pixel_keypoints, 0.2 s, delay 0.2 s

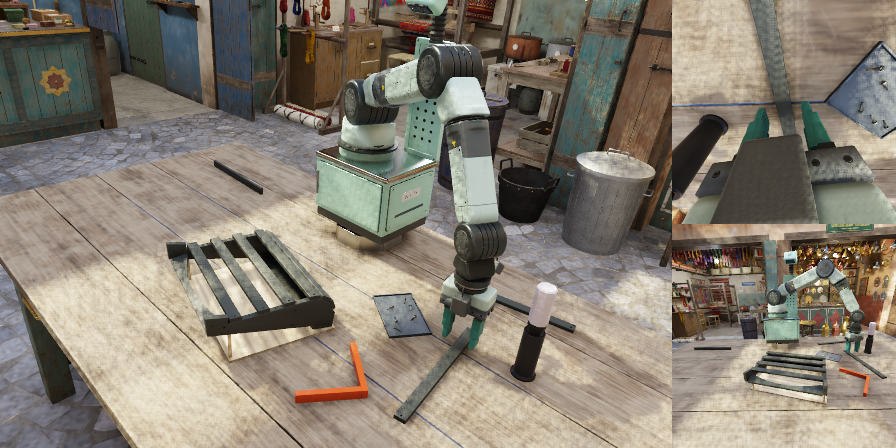R 254 227 1045, -5 89 46, -80 -31 51, 48. Camera 713, 5 -88 -47

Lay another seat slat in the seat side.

R632596503638679503607658503
